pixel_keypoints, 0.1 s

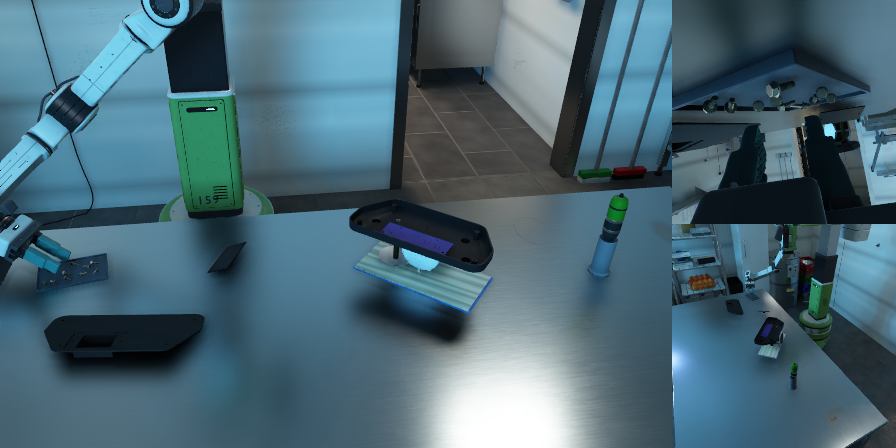R -609 80 1336, 84 52 18, 15 -54 83, 32. Base. Camera 844, 0 -84 -55

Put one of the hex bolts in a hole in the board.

R173513500219563503229545499 B500500500
